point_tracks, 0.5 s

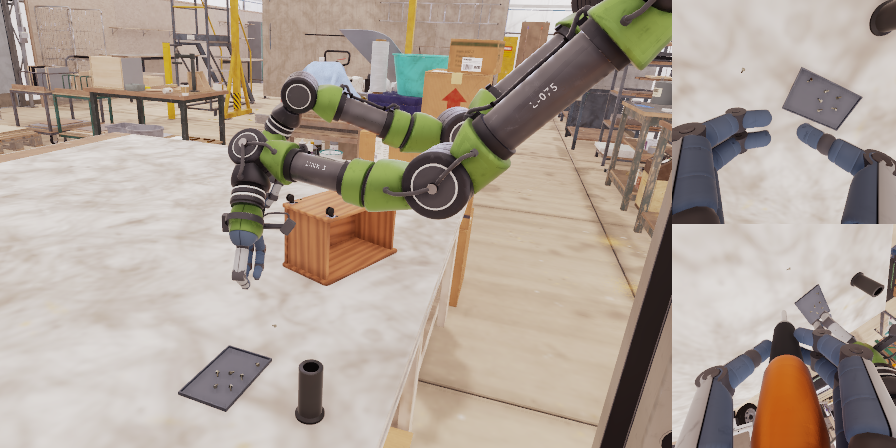R -160 -52 1007, -20 97 -12, 60 2 -80, 19, tips 0 -19 145, 12 18 146, -12 17 147. L -161 109 884, -4 93 35, -7 35 -93, 23, tips 0 21 130, 12 -20 131, -12 -19 131. Base. Camera 565, 4 -93 -35
0: (271.0, 143.5, 1.021)
1: (254.0, 198.3, 1.022)
2: (262.9, 198.0, 0.991)
3: (0.000, -0.019, 0.145)
4: (0.012, 0.018, 0.146)
5: (-0.012, 0.017, 0.147)
10: (245.5, 221.0, 0.841)
11: (244.5, 288.0, 0.863)
12: (250.1, 276.9, 0.904)
13: (0.000, 0.021, 0.130)
14: (0.012, -0.020, 0.131)
15: (-0.012, -0.019, 0.131)
base: (0.000, 0.000, 0.000)

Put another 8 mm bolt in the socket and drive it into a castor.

0: (271.2, 174.0, 1.045)
1: (256.3, 227.7, 1.040)
2: (261.6, 228.1, 1.021)
3: (0.000, 0.001, 0.137)
4: (0.012, 0.001, 0.139)
5: (-0.012, 0.001, 0.140)
10: (246.6, 255.6, 0.864)
11: (245.7, 319.9, 0.887)
12: (251.1, 307.8, 0.927)
13: (0.000, 0.020, 0.130)
